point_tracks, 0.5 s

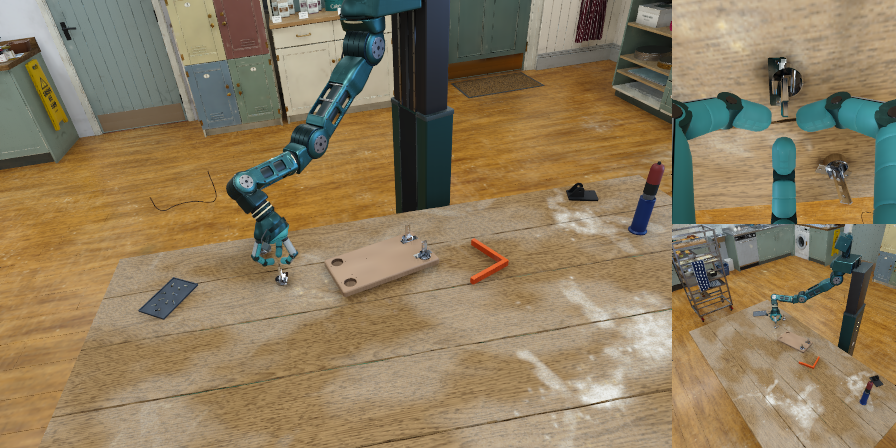R -163 106 1290, 10 82 56, -86 -21 47, 22, tips 0 -19 136, 17 10 136, -17 10 136. Base. Camera 870, -11 -82 -56
0: (269.7, 225.8, 1.223)
1: (283.6, 262.2, 1.281)
2: (271.7, 258.5, 1.300)
3: (0.000, -0.019, 0.136)
4: (0.017, 0.010, 0.136)
5: (-0.017, 0.010, 0.136)
base: (0.000, 0.000, 0.000)

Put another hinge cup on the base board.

0: (270.5, 228.5, 1.229)
1: (284.6, 264.6, 1.287)
2: (272.8, 261.0, 1.306)
5: (-0.016, 0.010, 0.136)
